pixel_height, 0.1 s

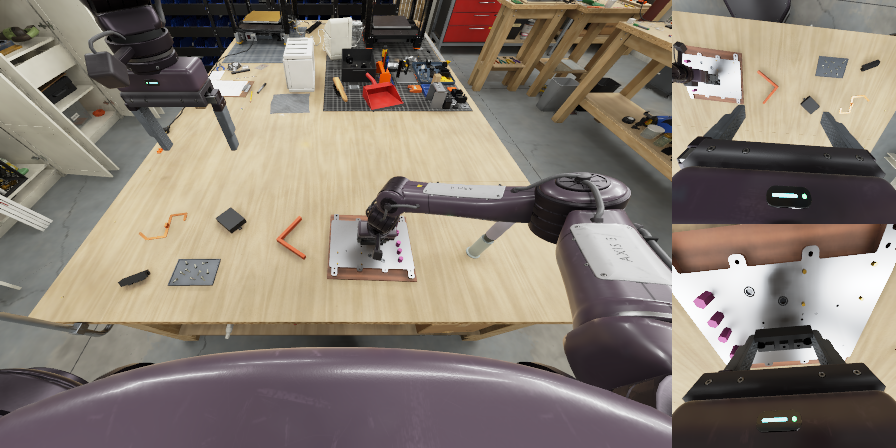R 124 662 396, 1 97 25, -100 0 4, 76. L -244 244 347, 0 100 0, -100 0 0, 110. Base. Head 0 55. Camera 729, 0 82 57, 100 0 0

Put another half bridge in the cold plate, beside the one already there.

R371239065500500500490 L198141486500500500500 B500500500
